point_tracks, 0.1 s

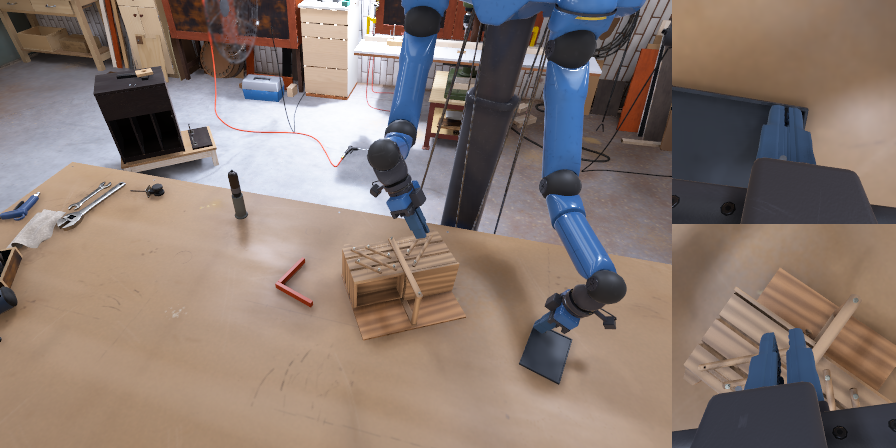R 217 19 1024, 47 82 33, -53 56 -64, 10. L 547 272 1072, -25 58 77, 57 -55 61, 2. Base. Camera 948, -1 -75 -67
0: (400.7, 190.4, 0.985)
1: (422.6, 226.9, 1.034)
2: (417.9, 233.7, 1.015)
10: (572.2, 305.8, 0.980)
11: (541.4, 322.1, 1.079)
12: (539.2, 327.9, 1.066)
base: (0.000, 0.000, 0.000)

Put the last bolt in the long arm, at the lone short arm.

0: (400.9, 187.2, 0.997)
1: (420.4, 226.4, 1.039)
2: (415.2, 232.2, 1.019)
10: (573.7, 300.7, 0.967)
11: (541.9, 317.5, 1.066)
12: (540.1, 323.0, 1.054)
